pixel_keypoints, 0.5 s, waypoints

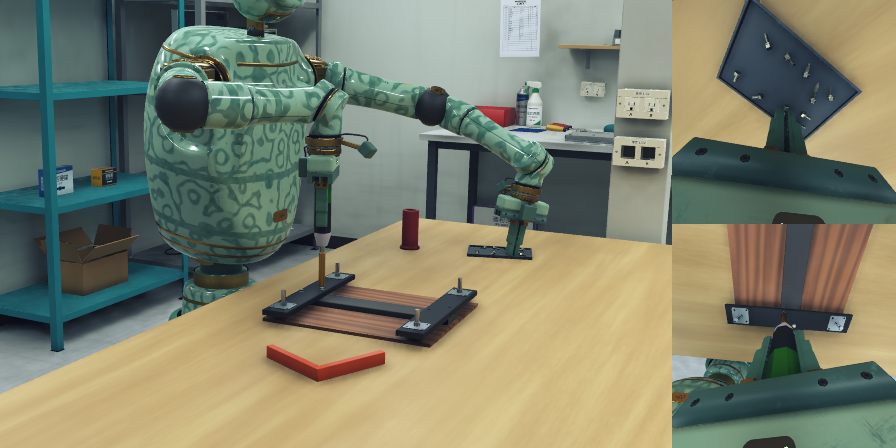R -24 -11 1759, -2 98 20, -11 20 -97, 30. L 405 61 2183, -19 97 15, 96 15 25, 3. Base. Camera 502, 2 -98 -20

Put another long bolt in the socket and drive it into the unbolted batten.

R487393500487487492485491508 L684461502678538503666536502
